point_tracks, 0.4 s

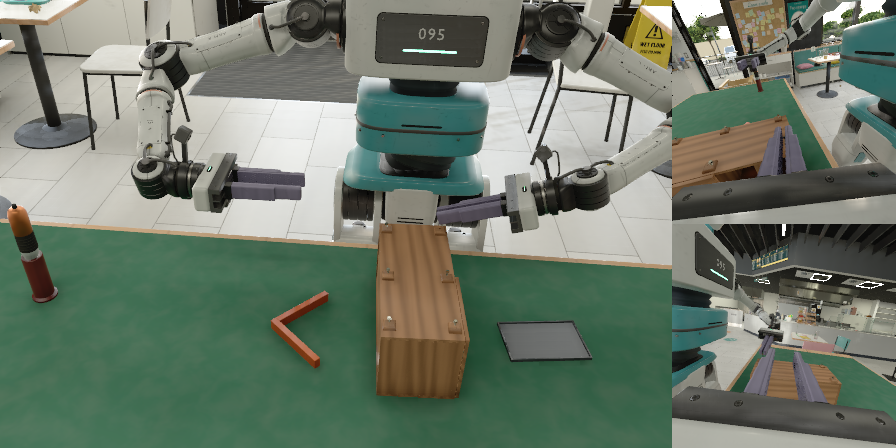R -69 -66 1050, 100 6 -7, -10 57 -82, 34. L 205 -17 1143, -93 17 33, 19 -56 81, 6. Base. Camera 813, 1 -82 -57
0: (227.7, 181.1, 1.059)
1: (297.6, 177.3, 1.072)
2: (293.0, 193.3, 1.028)
10: (508.0, 202.6, 1.103)
11: (443.5, 210.3, 1.153)
12: (443.0, 217.8, 1.132)
base: (0.000, 0.000, 0.000)

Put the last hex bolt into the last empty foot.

0: (227.7, 181.0, 1.059)
1: (297.6, 177.2, 1.072)
2: (293.0, 193.3, 1.028)
10: (506.5, 204.9, 1.107)
11: (442.2, 213.4, 1.155)
12: (441.8, 219.2, 1.139)
